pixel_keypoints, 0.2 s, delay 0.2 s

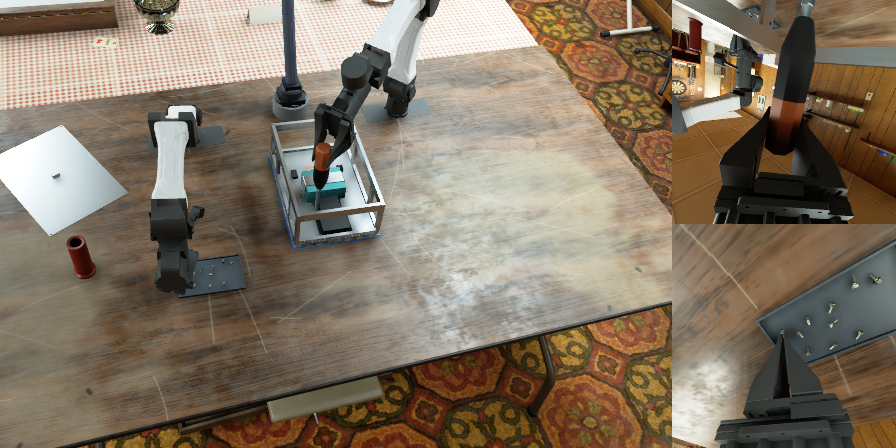R -342 106 1540, -10 60 80, 99 14 2, 2. L -32 -145 1541, -47 83 -30, 88 42 -22, 34. Camera 2071, 9 -62 -78

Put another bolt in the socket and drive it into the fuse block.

R345523500345568500353570500 L509340499493408500477396498
